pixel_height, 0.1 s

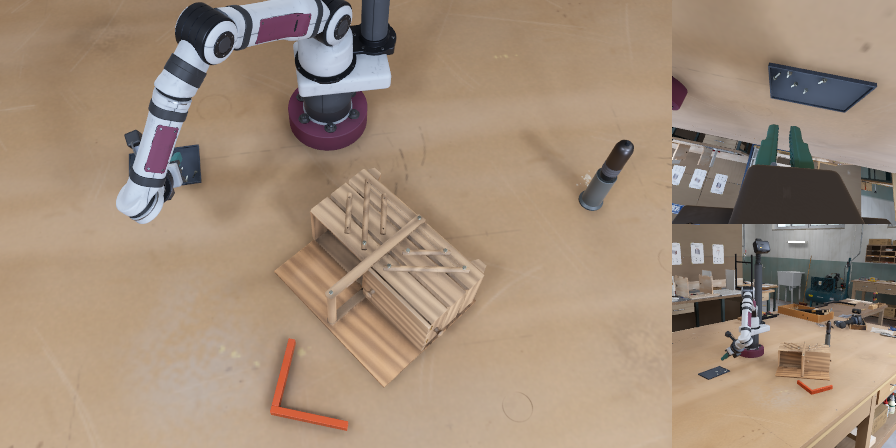R -330 993 709, -5 63 78, -98 12 -15, 12. Camera 1090, -1 87 49, 100 1 0

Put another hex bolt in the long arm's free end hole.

R167159066511509510500
